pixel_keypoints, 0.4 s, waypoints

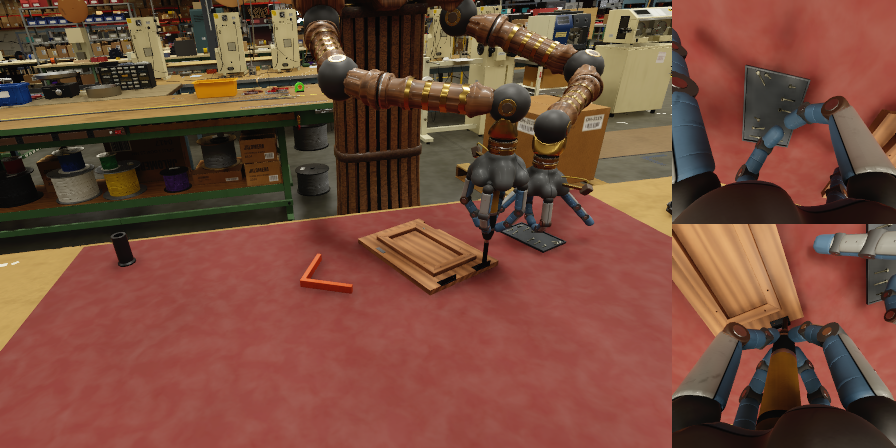R 369 -2 989, 3 88 48, 81 26 -52, 24, tips 0 -22 178, 23 -1 178, 2 22 178, -21 1 178. L 548 11 1141, 5 89 45, -7 45 -89, 8, tips 0 14 162, 146 0 157, 0 -14 162, -144 0 160. Base. Camera 589, -5 -89 -44

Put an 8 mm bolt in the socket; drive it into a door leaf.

R658432503644498499656503507t500528482i463499475m498465477r539497472 L702444500695507503694502497t500500500i499500500m500500500r497500497 B500500500
